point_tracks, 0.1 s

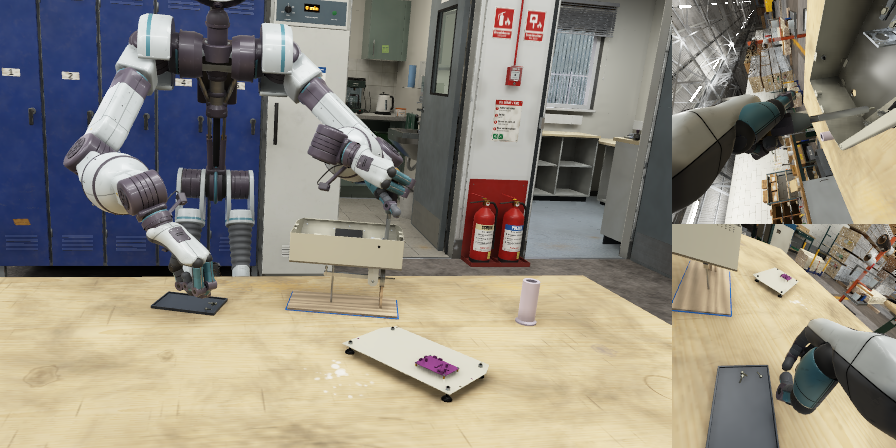R -308 158 1308, 1 95 32, 78 19 -59, 0, tips 24 46 133, 27 70 135, 9 54 93. L 191 -71 1436, 87 41 28, -25 -12 96, 0, tips 85 -118 98, 31 -44 88, 7 -48 78. Base. Camera 532, 6 -97 -24
0: (188.4, 244.2, 1.269)
1: (190.6, 294.5, 1.314)
2: (196.5, 296.9, 1.302)
3: (0.024, 0.046, 0.133)
4: (0.027, 0.070, 0.135)
5: (0.009, 0.054, 0.093)
10: (372.4, 171.2, 1.403)
11: (413.6, 192.8, 1.446)
12: (416.7, 193.5, 1.427)
13: (0.085, -0.118, 0.098)
14: (0.031, -0.044, 0.088)
15: (0.007, -0.048, 0.078)
base: (0.000, 0.000, 0.000)

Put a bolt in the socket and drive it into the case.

0: (188.3, 244.2, 1.270)
1: (190.5, 294.5, 1.315)
2: (196.4, 296.9, 1.303)
10: (372.6, 170.6, 1.408)
11: (413.3, 192.5, 1.452)
12: (416.4, 193.2, 1.432)
13: (0.083, -0.117, 0.099)
14: (0.031, -0.045, 0.084)
15: (0.007, -0.052, 0.074)
